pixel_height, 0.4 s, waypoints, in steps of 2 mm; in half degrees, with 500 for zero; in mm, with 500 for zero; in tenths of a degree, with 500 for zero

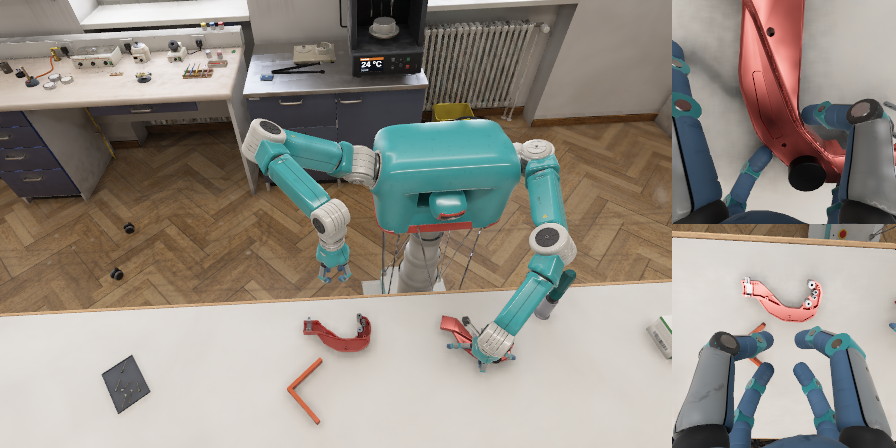R -35 861 595, 0 100 -2, 76 -2 -65, 30, tips 0 -22 123, 22 0 124, 0 22 123, -23 0 124. L 399 1156 498, 11 96 26, 21 -27 94, 40, tips 0 29 117, 94 0 111, 0 -24 113, -90 0 114. Base. Camera 1930, -3 74 67, 100 4 0

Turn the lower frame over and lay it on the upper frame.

Rt500500500i501500500m500501500r500500500 L480351387500500500519t500507499i503500498m500488503r494500494 B500500500
